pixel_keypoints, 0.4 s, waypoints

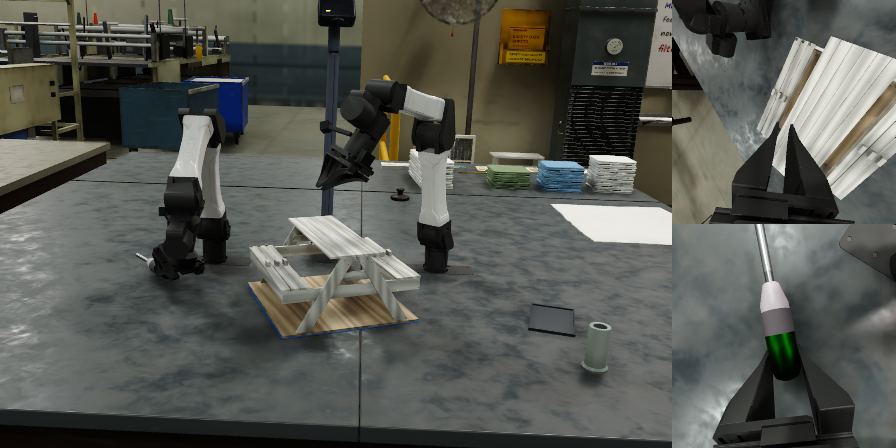R -415 113 1606, -29 79 53, 75 -16 65, 35. L -31 -89 1474, -54 84 8, 69 38 62, 14. Camera 589, 3 -96 -27

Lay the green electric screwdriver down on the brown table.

R338512501322573503338567499 L515372499491444500480435500
